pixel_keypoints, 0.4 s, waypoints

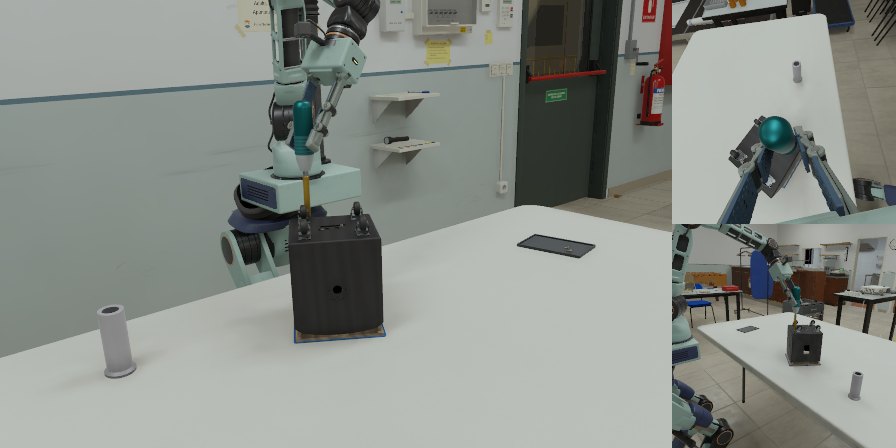R -54 -151 1005, -33 92 -20, -77 -15 62, 35. Base. Camera 1216, -5 -96 -28

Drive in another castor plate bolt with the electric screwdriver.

R490286501478376504459374498 B500500500
